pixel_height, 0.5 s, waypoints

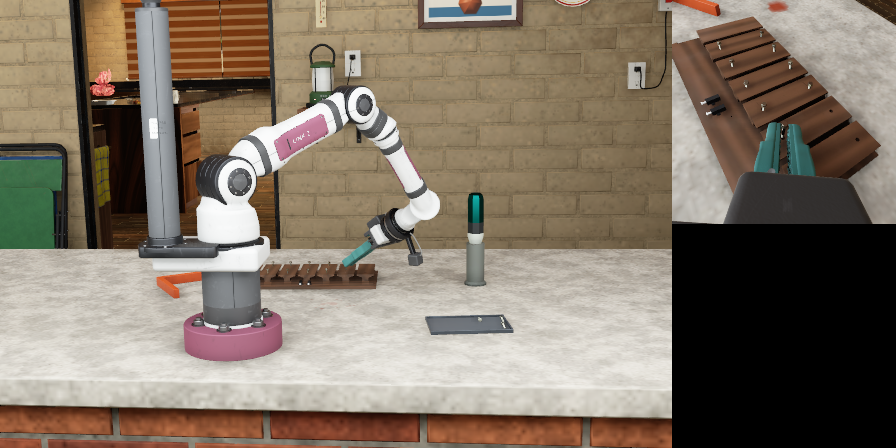R 22 434 1908, -63 58 52, 64 1 76, 6. Camera 487, 0 18 98, 100 2 0

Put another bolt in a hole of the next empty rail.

R350261049501500497494
